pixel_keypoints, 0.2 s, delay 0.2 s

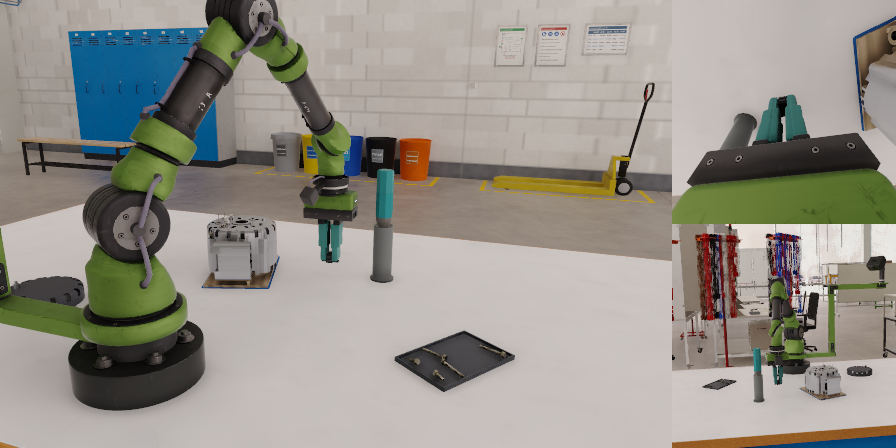R -11 57 1006, -1 96 27, -97 -7 24, 11. Camera 383, 1 -97 -26

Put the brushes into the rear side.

R476392493480486492472484495
